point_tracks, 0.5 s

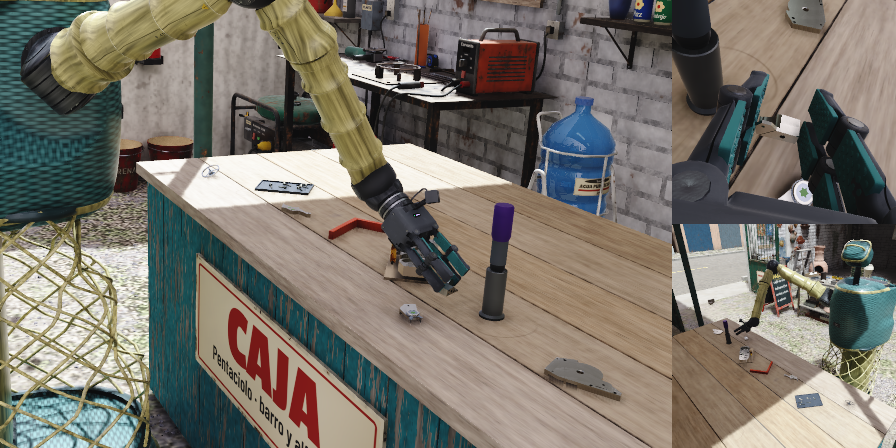R 202 89 1593, 57 74 -36, -69 19 -70, 37. Base. Camera 643, 6 -95 -30
0: (407.3, 223.0, 1.636)
1: (455.9, 268.8, 1.613)
2: (437.2, 275.9, 1.573)
base: (0.000, 0.000, 0.000)

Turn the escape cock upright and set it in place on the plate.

0: (429.3, 198.6, 1.698)
1: (458.2, 255.2, 1.684)
2: (440.4, 258.7, 1.659)
base: (0.000, 0.000, -0.001)
